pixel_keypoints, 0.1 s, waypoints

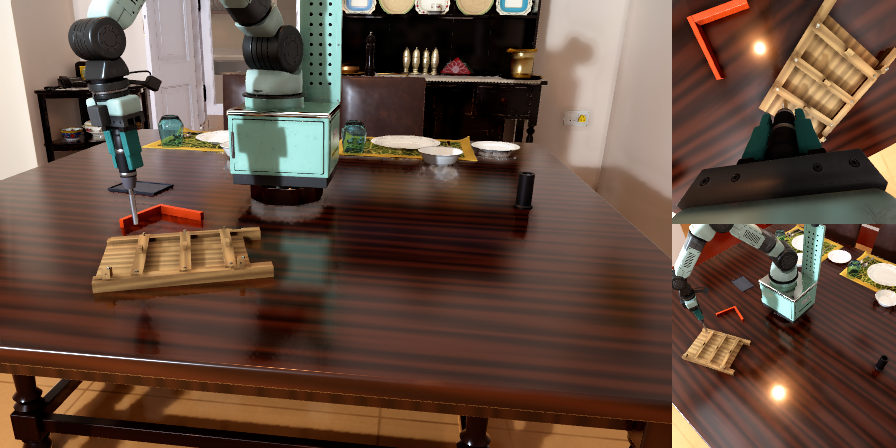R -397 -120 1070, 10 92 39, 85 13 -51, 31. Camera 429, 1 -94 -33

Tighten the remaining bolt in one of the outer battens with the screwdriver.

R287327521296417516303419531
